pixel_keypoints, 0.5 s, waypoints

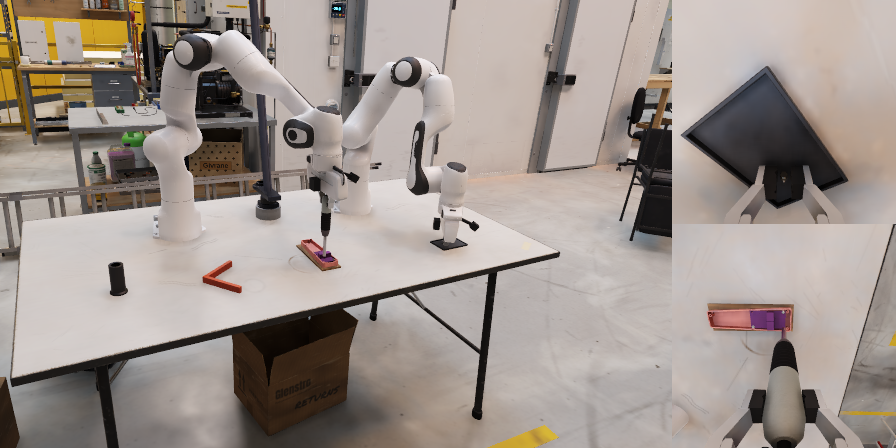R -28 -68 1579, -2 93 38, 48 34 -81, 30. L 401 61 1876, -5 93 37, -11 37 -92, 11. Camera 746, 5 -93 -37

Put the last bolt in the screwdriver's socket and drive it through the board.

R490409500487462497493469502 L609466495605513498606510492
